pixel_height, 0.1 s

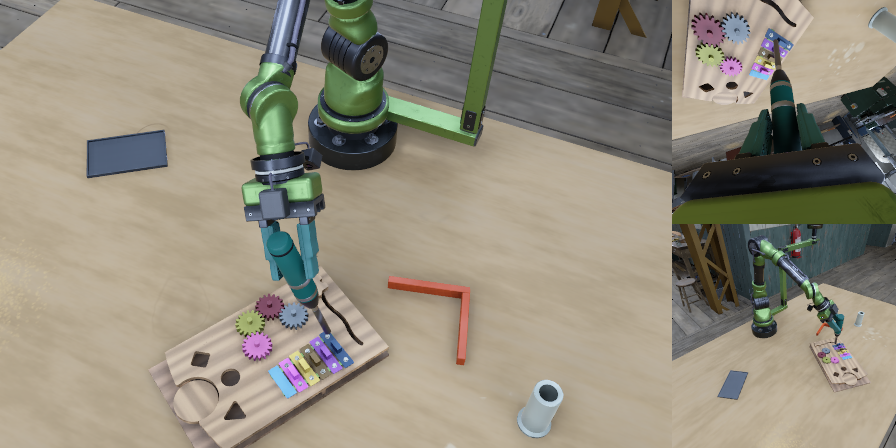R -55 787 562, 14 78 -61, 96 -26 -12, 36. Camera 993, 0 78 63, 100 0 0

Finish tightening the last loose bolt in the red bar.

R311271211502500513464
